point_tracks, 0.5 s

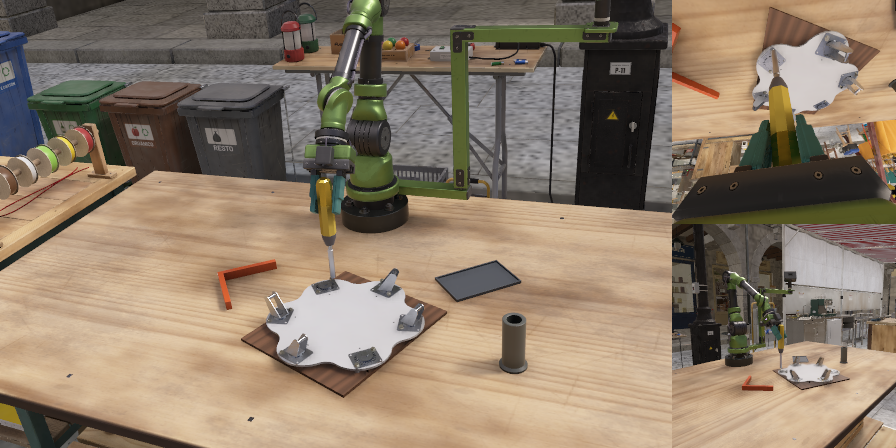R -21 -33 1369, -9 99 -12, 96 5 -28, 34. Camera 783, -10 -89 -45
0: (329.9, 147.4, 1.383)
1: (311.7, 205.8, 1.377)
2: (337.6, 207.0, 1.361)

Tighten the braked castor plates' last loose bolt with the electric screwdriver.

0: (327.3, 144.5, 1.382)
1: (317.6, 203.4, 1.371)
2: (327.3, 203.8, 1.365)
